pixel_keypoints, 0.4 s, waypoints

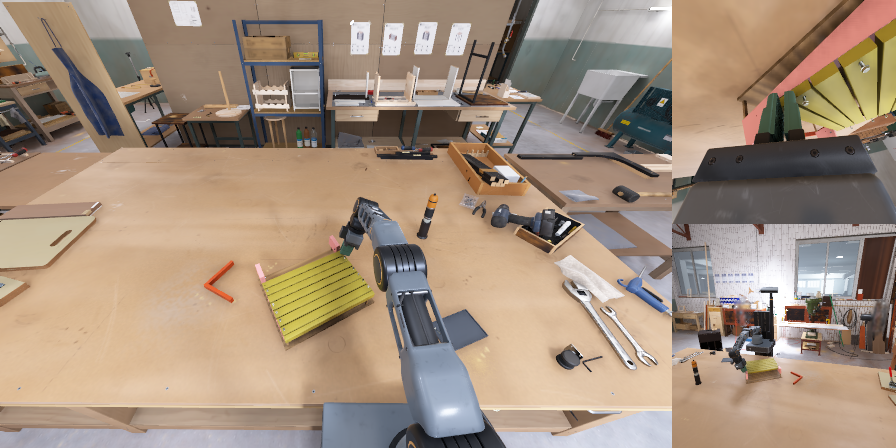R 36 101 920, -34 81 48, 0 51 -86, 6. Base. Camera 1507, 0 -76 -65

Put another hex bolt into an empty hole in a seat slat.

R521501501508534508509543495 B500500500
